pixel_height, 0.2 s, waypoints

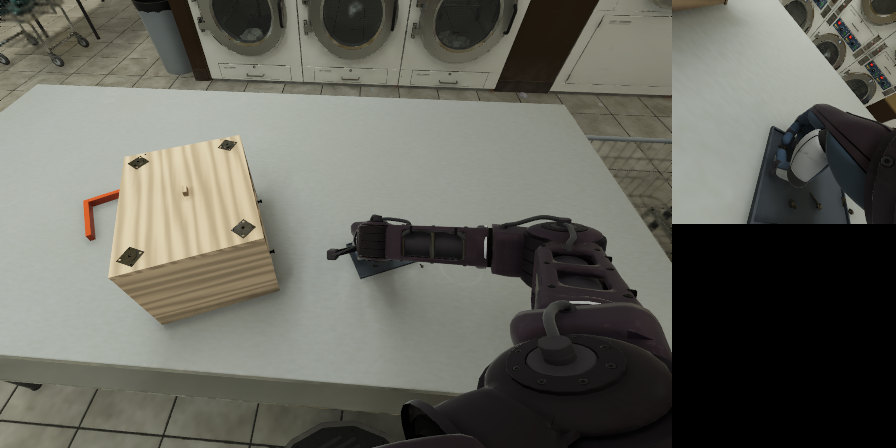R 51 626 417, 0 100 0, -7 0 100, 2, tips 14 28 91, 15 50 92, 6 37 62, -8 34 55, -18 33 50. Base. Head -26 51. Camera 627, 0 78 62, 100 0 0

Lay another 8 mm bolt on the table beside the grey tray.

R357250001500500500501t500500500i500500500m500500500r500500500l500500500 B500500500 E501500
